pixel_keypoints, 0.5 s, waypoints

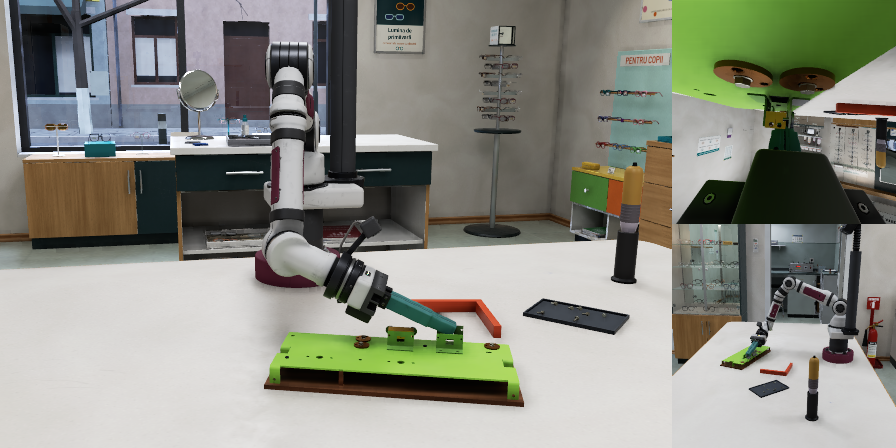R 151 140 948, 90 42 -4, 14 -20 97, 0. Camera 385, 1 -98 -20

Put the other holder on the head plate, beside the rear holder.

R530600502608658505608653500
